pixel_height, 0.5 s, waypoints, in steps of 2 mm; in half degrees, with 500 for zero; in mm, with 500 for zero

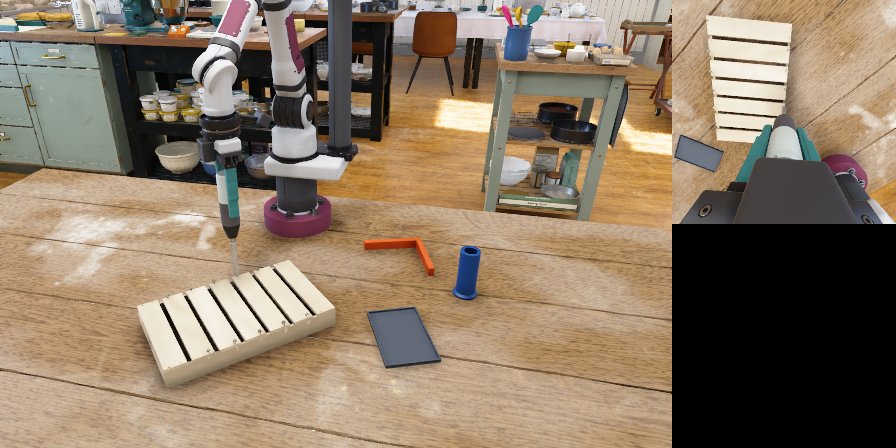R -198 422 860, 0 100 0, -51 0 86, 35. Camera 1376, 0 47 88, 100 0 0

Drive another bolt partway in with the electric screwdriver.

R229206478500500501466
